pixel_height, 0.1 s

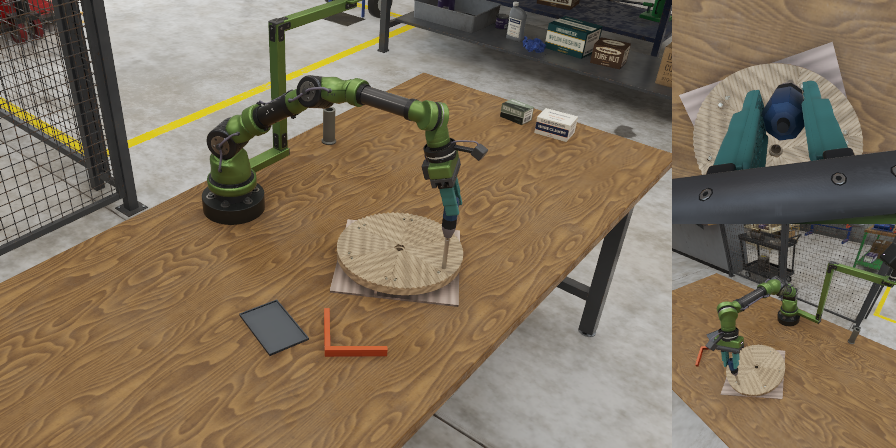R 275 858 1324, 30 95 -8, -30 1 -95, 31. Camera 1079, 1 57 82, 100 -2 0

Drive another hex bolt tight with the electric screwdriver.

R452207215500500500469
